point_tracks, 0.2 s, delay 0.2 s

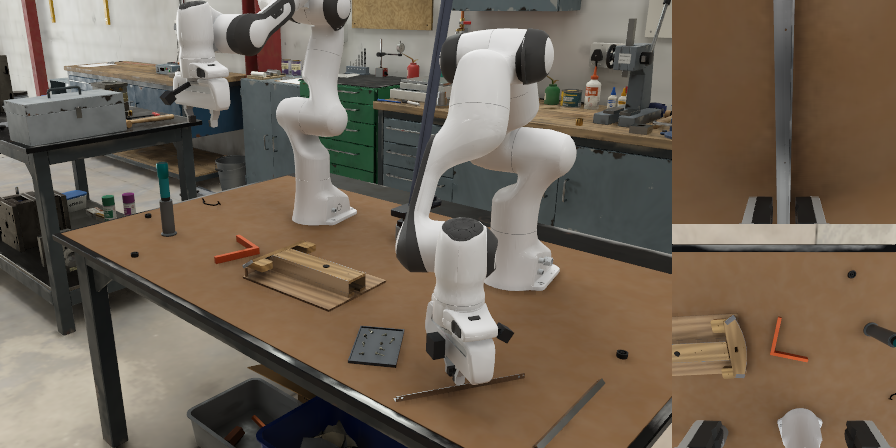R -342 -266 1686, 1 95 33, -71 -22 67, 80. L 216 270 1201, 2 94 33, 28 31 -91, 14. Camera 686, -1 -95 -33
0: (197.4, 70.9, 1.647)
1: (212.7, 121.2, 1.653)
2: (190.1, 116.7, 1.720)
10: (457.1, 312.4, 1.161)
11: (458.4, 376.7, 1.185)
12: (449.9, 366.9, 1.216)

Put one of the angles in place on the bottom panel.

10: (453.1, 313.4, 1.158)
11: (454.4, 377.8, 1.182)
12: (446.0, 367.9, 1.213)
